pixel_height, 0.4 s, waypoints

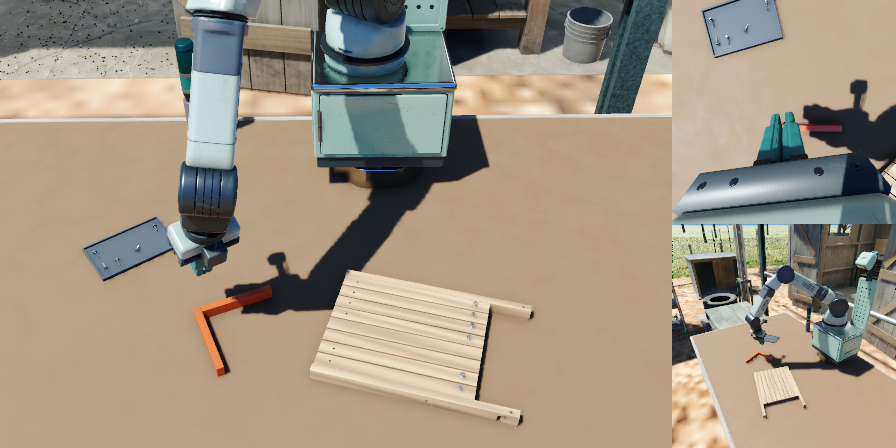R -216 815 809, -20 93 31, 84 0 54, 6. Camera 915, 0 67 74, 100 0 0

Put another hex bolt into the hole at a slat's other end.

R276301094458500473494
